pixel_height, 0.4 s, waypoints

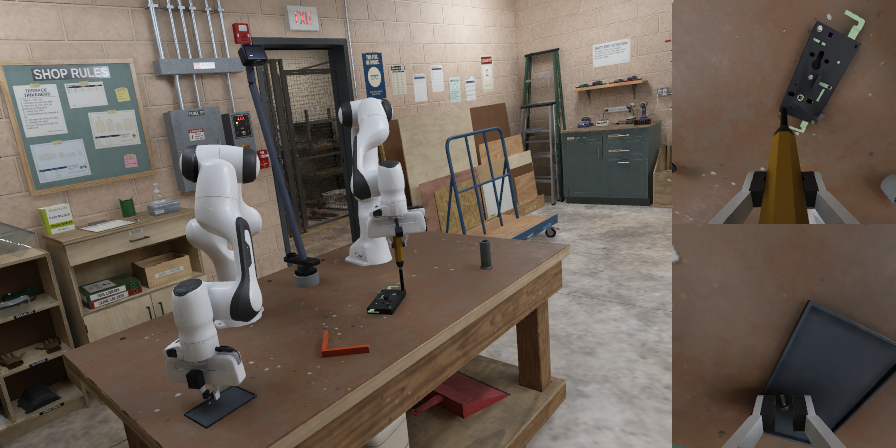R -394 614 1075, 0 100 0, 95 0 -30, 13. L 157 449 1625, 0 100 1, -100 0 2, 28. Camera 643, -3 21 98, 99 13 0

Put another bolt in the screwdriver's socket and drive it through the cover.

R209393028 L397243194499496499472
